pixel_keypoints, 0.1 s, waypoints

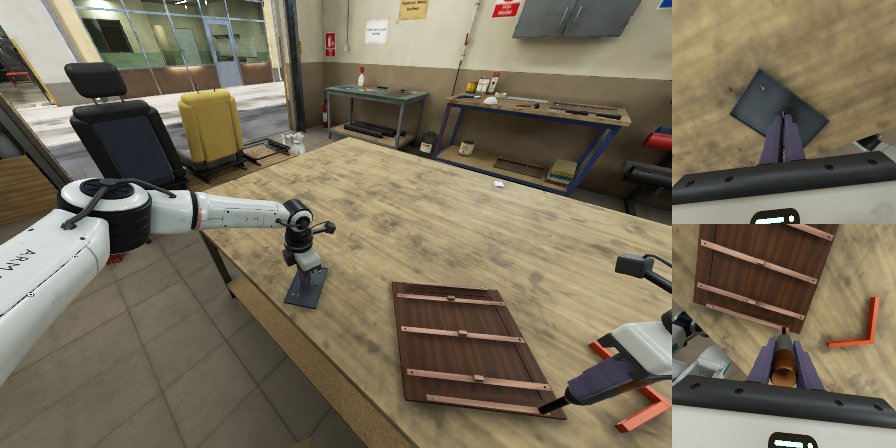R 402 255 350, 0 78 63, 100 -3 4, 30. L -91 183 675, 0 78 62, 54 52 -66, 5. Base. Camera 1338, 0 -78 -62

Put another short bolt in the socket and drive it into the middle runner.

R822699511747745508759744505 L467547505474593500468582509 B500500500
